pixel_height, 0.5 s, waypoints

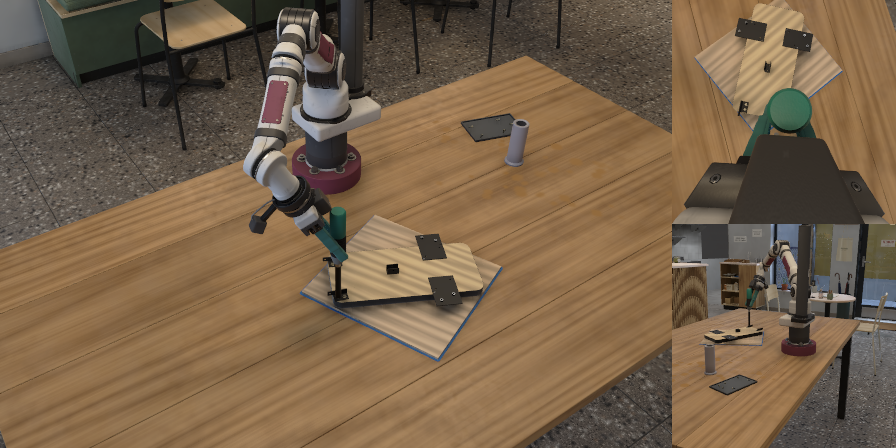R 1 881 954, 49 87 11, 23 0 -97, 30. Camera 1045, 0 65 76, 100 0 0

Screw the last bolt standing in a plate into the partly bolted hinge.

R338249159500500500471
